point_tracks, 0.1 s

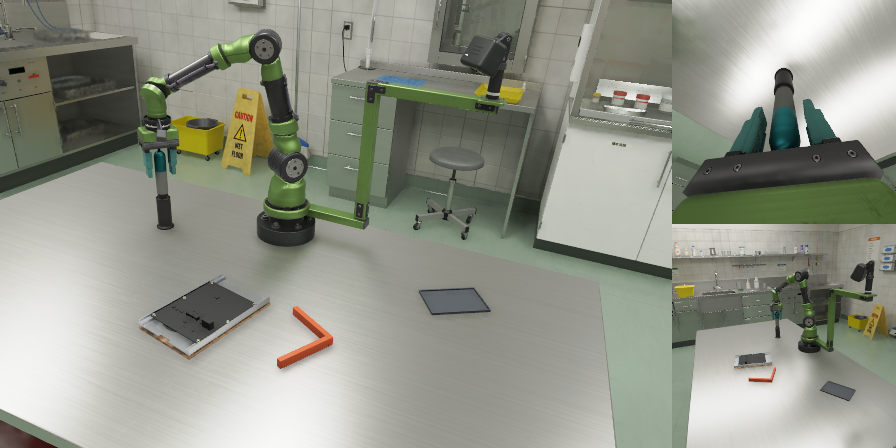R -483 -148 1416, -10 87 48, -83 20 -52, 53. Camera 703, 7 -89 -44
0: (157.0, 127.7, 1.358)
1: (173.1, 167.6, 1.435)
2: (146.6, 171.3, 1.396)

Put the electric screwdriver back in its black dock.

0: (156.9, 127.7, 1.358)
1: (174.0, 167.4, 1.436)
2: (145.5, 171.5, 1.395)
